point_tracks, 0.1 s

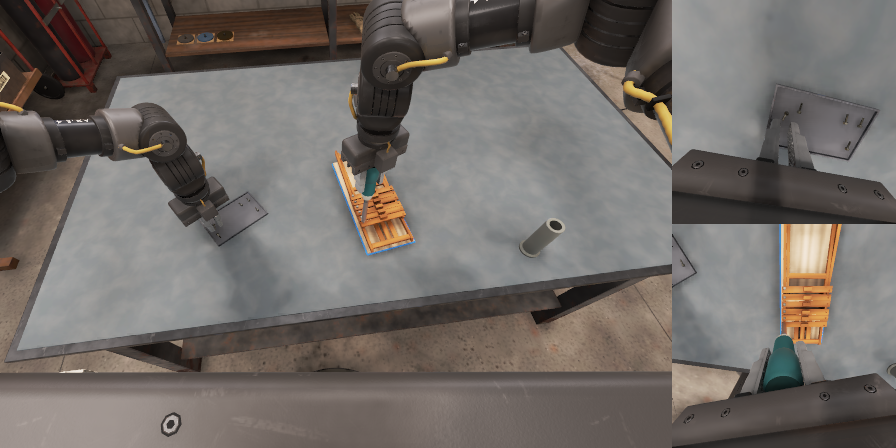R 67 -86 631, -1 52 86, 86 -43 27, 35. L -301 0 774, 0 53 85, 74 -57 35, 12. Base. Head 0 58. Camera 686, 0 -53 -85
0: (375.5, 135.3, 0.528)
1: (356.9, 185.8, 0.624)
2: (379.6, 175.2, 0.638)
10: (194.5, 193.5, 0.672)
11: (218.8, 219.3, 0.779)
12: (207.4, 226.7, 0.768)
base: (0.000, 0.000, 0.000)
head: (-0.002, 1.012)

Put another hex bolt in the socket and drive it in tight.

0: (375.1, 135.6, 0.529)
1: (363.9, 182.5, 0.629)
2: (372.2, 178.7, 0.634)
10: (195.7, 196.1, 0.680)
11: (219.9, 221.8, 0.787)
12: (208.0, 228.2, 0.777)
